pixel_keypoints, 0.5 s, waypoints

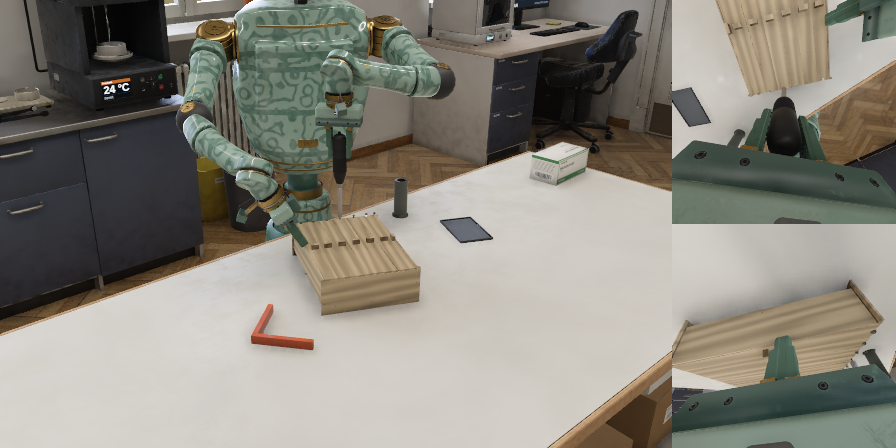R -82 40 1699, 49 73 47, -26 -39 88, 0. L 9 -179 1768, 1 91 41, -98 -6 16, 35. Base. Camera 834, 0 -91 -41

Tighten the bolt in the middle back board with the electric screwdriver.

R440470501467529500464522503 L503323499500392497507393501
